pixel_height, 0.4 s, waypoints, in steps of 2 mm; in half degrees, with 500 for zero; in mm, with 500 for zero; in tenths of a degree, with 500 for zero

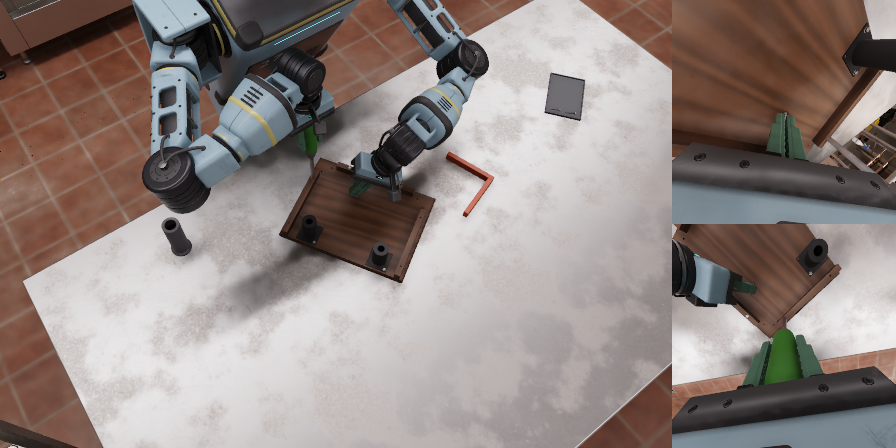R -50 1015 770, 4 100 -2, -81 2 -58, 33. L 56 1169 736, -48 88 -1, -88 -48 -1, 2. Base. Camera 1961, 1 88 48, 100 -1 0

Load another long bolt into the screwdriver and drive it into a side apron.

R309139474500500500467 L354190395500500500499 B500500500
